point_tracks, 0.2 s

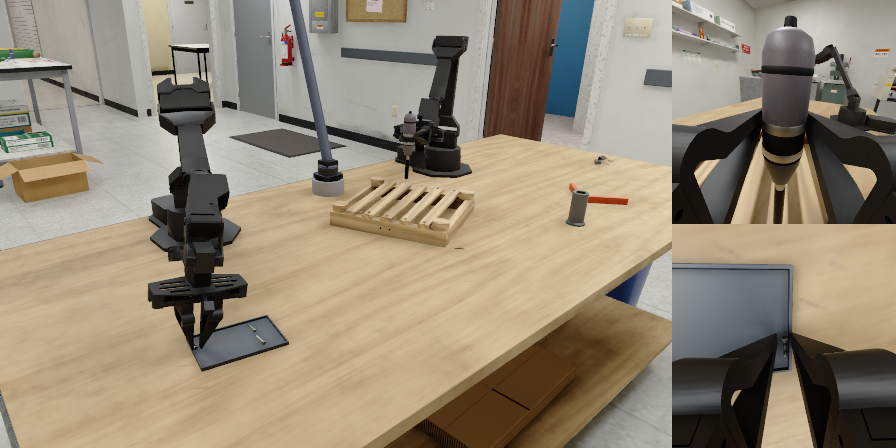R -229 191 846, -14 94 30, -84 5 -54, 12. L 208 -251 1475, -44 24 -87, -90 -17 41, 35. Camera 512, 0 -93 -37
0: (199.7, 272.8, 0.810)
1: (204.8, 338.2, 0.855)
2: (185.3, 341.5, 0.838)
10: (420.2, 131.4, 1.579)
11: (398.7, 134.2, 1.486)
12: (417.0, 136.1, 1.464)

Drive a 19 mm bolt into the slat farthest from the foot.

0: (200.0, 272.8, 0.810)
1: (202.4, 338.7, 0.852)
2: (187.9, 341.2, 0.839)
10: (420.1, 132.2, 1.580)
11: (400.3, 135.5, 1.485)
12: (415.3, 137.1, 1.467)
